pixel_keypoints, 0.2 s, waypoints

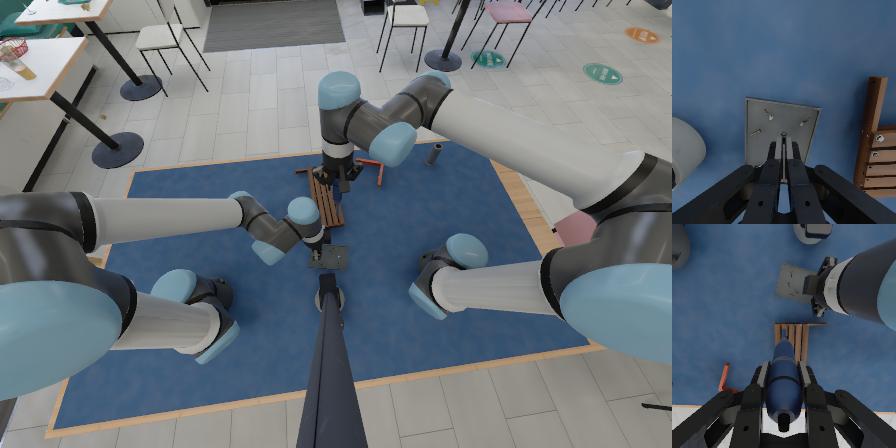R 5 -115 649, 0 43 90, -98 16 -8, 30. L -63 94 826, 8 46 88, -6 -88 47, 2. Camera 843, 0 -43 -90

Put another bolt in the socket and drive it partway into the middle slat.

R501395499504438497497440501 L472509499479532491479536497
